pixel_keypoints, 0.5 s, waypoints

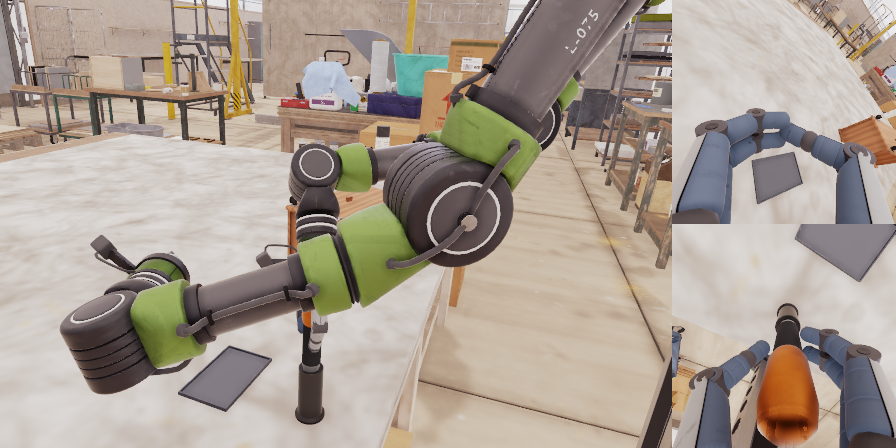R -35 162 722, -7 94 32, -19 -33 92, 33, tips 0 -24 145, 12 26 147, -12 27 147. L -280 88 685, -50 10 86, 61 -66 43, 0, tips 0 4 129, 12 -3 130, -12 -5 131. Base. Camera 565, 4 -93 -35

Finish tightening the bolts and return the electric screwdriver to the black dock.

R482453446482596420473556472t500481501i500517500m500516500 L318591501309582501298597501t500500500i500501499m500502499 B500500500
